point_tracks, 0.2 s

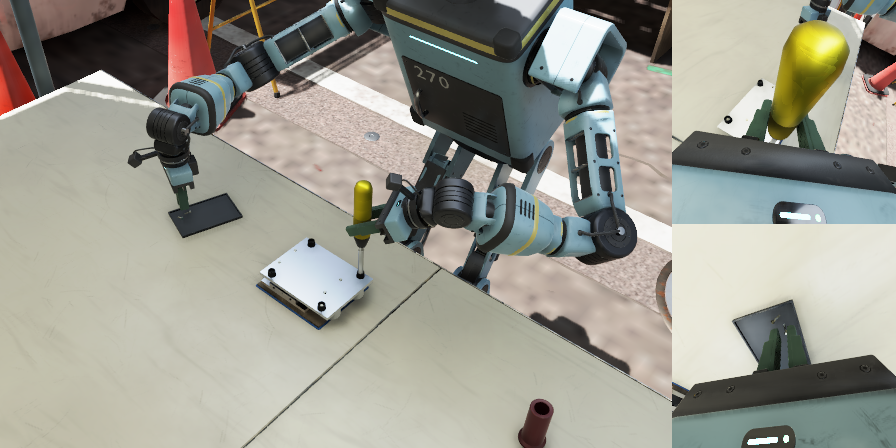R -352 -51 1694, 0 74 67, -40 -61 68, 11. L 41 -2 1426, -80 17 57, 36 -62 70, 35. Base. Camera 1136, 0 -74 -67
0: (174.0, 159.1, 1.614)
1: (183.6, 205.0, 1.683)
2: (180.1, 197.1, 1.704)
10: (409.8, 211.1, 1.358)
11: (361.2, 213.6, 1.445)
12: (351.5, 231.0, 1.407)
base: (0.000, 0.000, 0.000)

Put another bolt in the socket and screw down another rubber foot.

10: (409.6, 213.6, 1.362)
11: (360.3, 217.3, 1.446)
12: (352.3, 231.8, 1.415)
